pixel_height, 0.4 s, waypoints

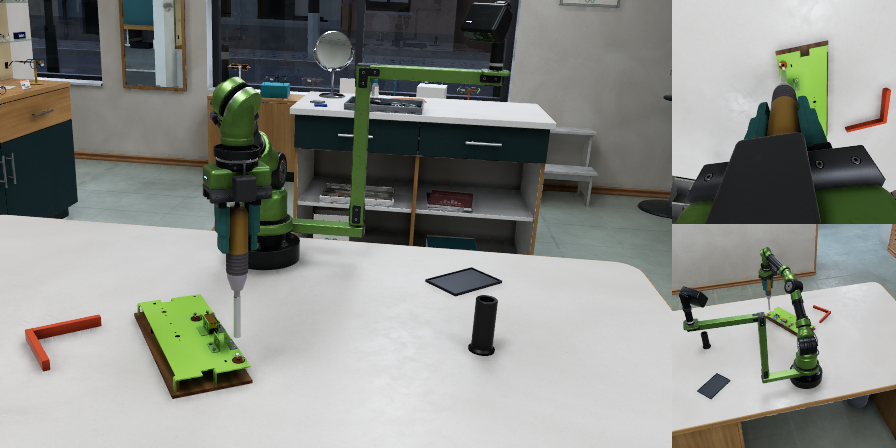R -140 377 1060, 0 100 0, -90 0 -43, 35. Camera 612, 1 31 95, 100 -4 0

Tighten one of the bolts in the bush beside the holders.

R237252216500500500465
